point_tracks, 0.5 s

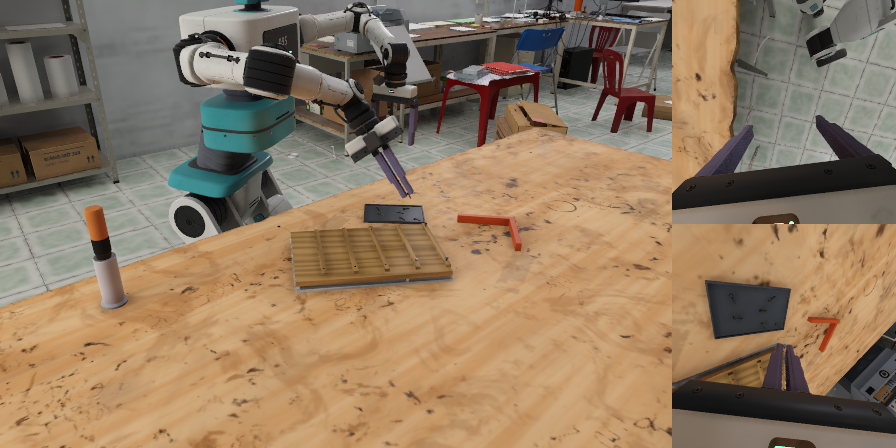R 164 -78 1238, 53 84 10, 82 -49 -30, 6. L 181 -272 1671, 1 89 46, -84 -24 49, 116. Base. Camera 580, 0 -89 -45
0: (378.1, 146.0, 1.226)
1: (400.1, 192.6, 1.241)
2: (409.7, 187.0, 1.234)
10: (393.7, 99.2, 1.616)
11: (373.3, 133.5, 1.705)
12: (411.5, 140.6, 1.638)
base: (0.000, 0.000, 0.000)

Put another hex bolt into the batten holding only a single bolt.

0: (369.8, 153.4, 1.163)
1: (396.2, 196.8, 1.205)
2: (401.7, 195.8, 1.188)
10: (393.7, 99.2, 1.616)
11: (373.4, 133.5, 1.704)
12: (411.5, 140.6, 1.638)
